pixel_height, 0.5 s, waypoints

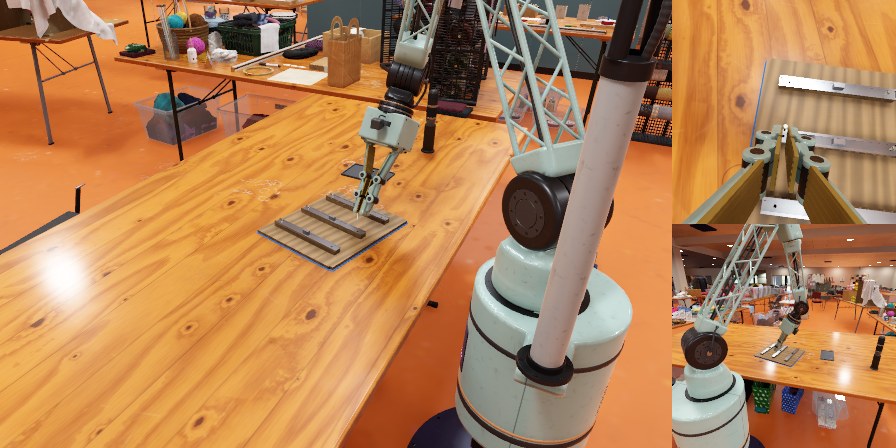R 76 642 1201, -30 88 -36, -74 2 67, 6. Base. Camera 728, 0 50 87, 100 -1 0

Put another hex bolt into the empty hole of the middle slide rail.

R363206082500500500494
